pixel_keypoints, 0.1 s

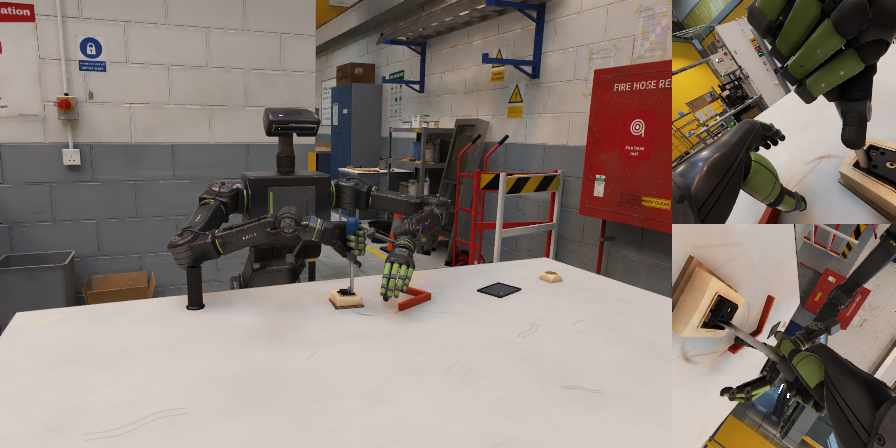R 82 79 1270, 77 39 -51, 56 -2 83, 0, tips 67 95 79, 21 35 81, 5 28 68, -11 26 64, -27 39 74. L 129 181 1269, -25 94 -23, 11 26 96, 85, tips 15 3 125, 21 -97 125, 4 -97 125, -12 -98 122, -28 -97 106. Base. Camera 468, 1 -98 -19

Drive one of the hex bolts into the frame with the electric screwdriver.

R494527503528555503532554503t498501501i500500495m500501494r500502494l500501498 L559537499549608502548599496t500500500i500500500m500500500r500500500l500498500 B500500500
